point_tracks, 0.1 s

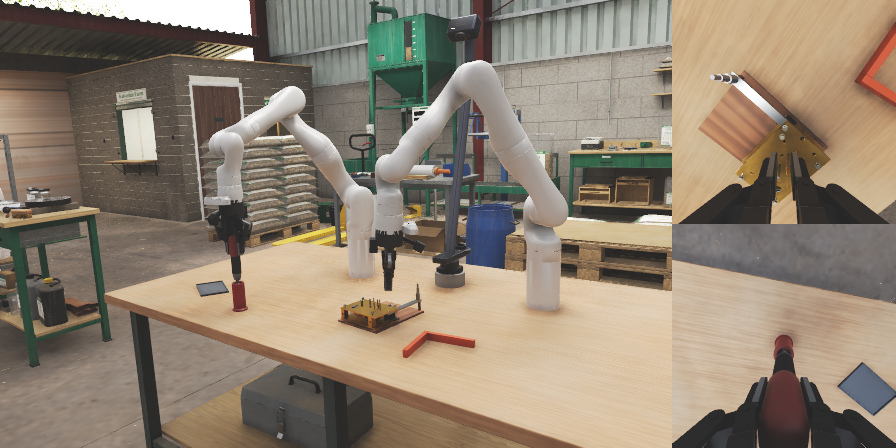R -308 70 1618, 5 98 18, -87 -4 49, 35. L 144 156 1458, 0 98 20, -5 20 -98, 14. Camera 1297, -5 -98 -18
0: (230.6, 207.0, 1.596)
1: (241.0, 246.4, 1.604)
2: (226.9, 245.3, 1.631)
10: (388.2, 237.3, 1.434)
11: (387.5, 281.8, 1.441)
12: (386.9, 277.9, 1.475)

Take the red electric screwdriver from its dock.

0: (229.5, 200.4, 1.592)
1: (238.8, 239.9, 1.602)
2: (227.2, 239.0, 1.625)
10: (393.1, 240.2, 1.412)
11: (387.9, 284.2, 1.430)
12: (388.6, 279.1, 1.464)
